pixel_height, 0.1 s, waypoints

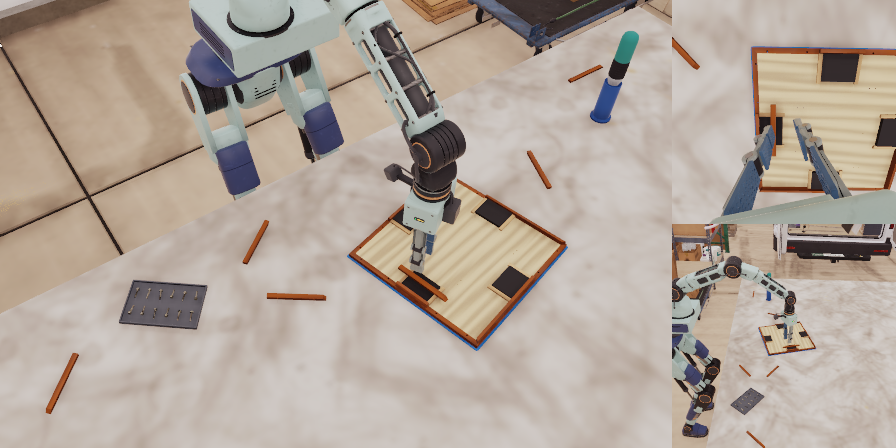R 150 1027 759, 0 100 0, 45 0 89, 35. Base. Camera 1099, -1 78 63, 100 1 0

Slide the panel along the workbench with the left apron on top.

R418228082501448501520
